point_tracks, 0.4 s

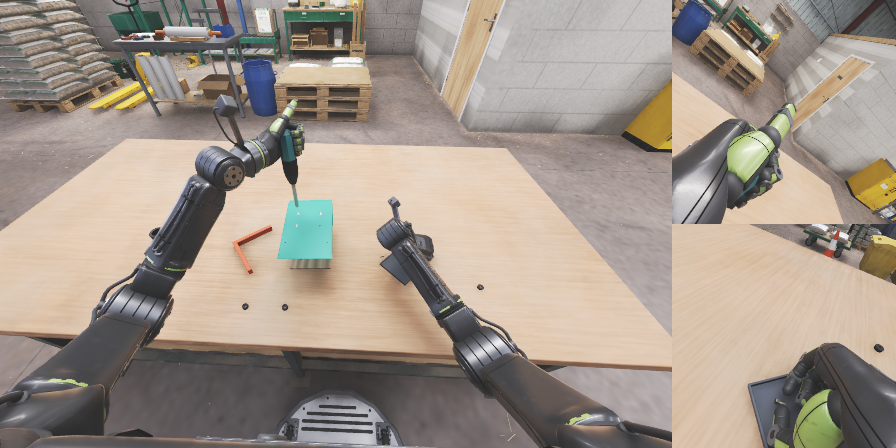R 241 85 753, -1 38 92, 100 -1 1, 4, tips 18 33 106, 18 61 107, 6 44 74, -10 40 66, -21 39 59. L -48 -204 534, 95 -11 28, 28 69 -67, 0, tips 65 -96 80, 23 -35 66, 5 -34 70, -11 -34 72, -28 -40 76. Base. Head 2 47. Camera 1367, 0 -68 -73
0: (423.3, 237.2, 0.642)
1: (406.2, 249.4, 0.753)
2: (413.8, 249.4, 0.753)
3: (0.018, 0.033, 0.106)
4: (0.018, 0.061, 0.107)
5: (0.006, 0.044, 0.074)
6: (-0.010, 0.040, 0.066)
7: (-0.021, 0.039, 0.059)
10: (259.4, 134.0, 0.501)
11: (315.1, 135.4, 0.528)
12: (313.2, 131.6, 0.541)
13: (0.065, -0.096, 0.080)
14: (0.023, -0.035, 0.066)
15: (0.005, -0.034, 0.070)
16: (-0.011, -0.034, 0.072)
17: (-0.028, -0.040, 0.076)
base: (0.000, 0.000, 0.000)
head: (0.034, 0.819)

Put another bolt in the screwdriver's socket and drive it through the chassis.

0: (423.4, 237.8, 0.644)
1: (406.9, 250.1, 0.754)
2: (413.1, 250.0, 0.754)
3: (0.018, 0.037, 0.106)
4: (0.018, 0.054, 0.108)
5: (0.006, 0.044, 0.075)
10: (259.4, 133.2, 0.500)
11: (315.2, 135.2, 0.528)
12: (313.3, 131.4, 0.541)
14: (0.022, -0.037, 0.062)
15: (0.005, -0.037, 0.064)
16: (-0.011, -0.035, 0.067)
17: (-0.028, -0.040, 0.074)
